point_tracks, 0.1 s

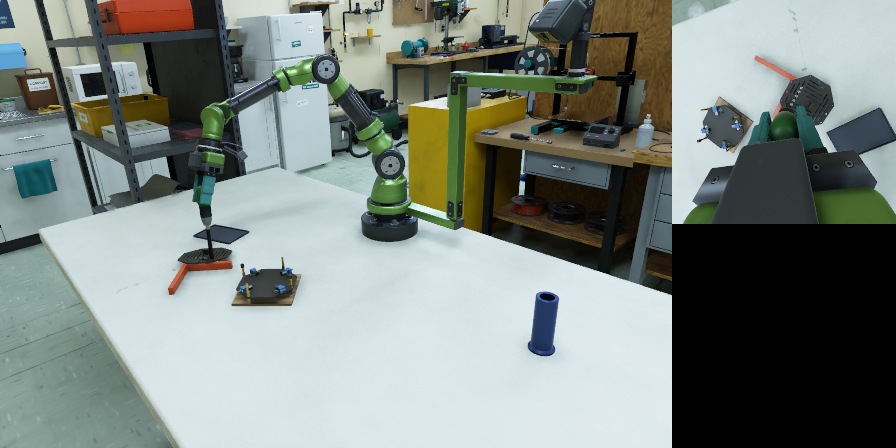R -352 -66 1267, -17 98 4, -62 -14 77, 36. Camera 590, -6 -92 -38
0: (208.2, 152.7, 1.261)
1: (205.4, 199.2, 1.245)
2: (196.7, 197.0, 1.288)

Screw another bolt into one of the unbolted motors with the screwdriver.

0: (208.0, 152.3, 1.261)
1: (202.4, 198.1, 1.259)
2: (199.4, 197.3, 1.274)
